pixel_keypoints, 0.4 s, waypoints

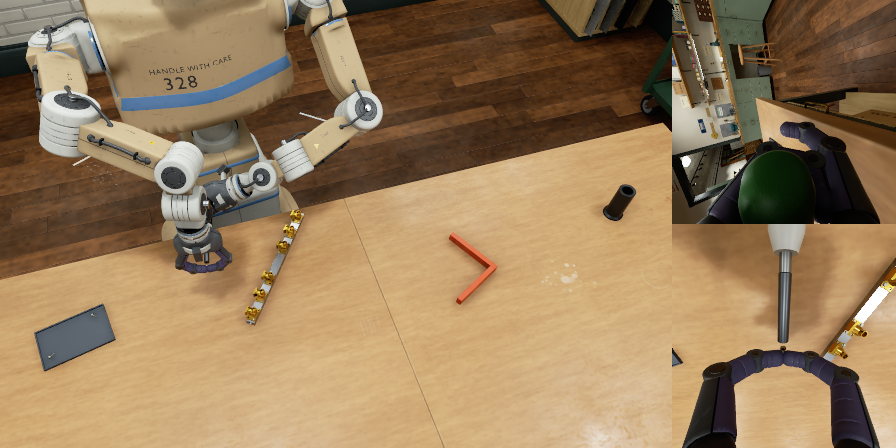R -270 100 1206, 0 58 81, 99 -12 9, 0, tips 0 -7 129, 0 5 130. L -365 -23 1326, -90 36 26, 42 49 77, 0, tips 0 4 140, 0 19 66. Base. Camera 1131, 1 -59 -81

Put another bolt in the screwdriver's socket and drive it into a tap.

R361522501t500506497i500489492 L386460497347492498340486498t500493498i497470455 B500499500
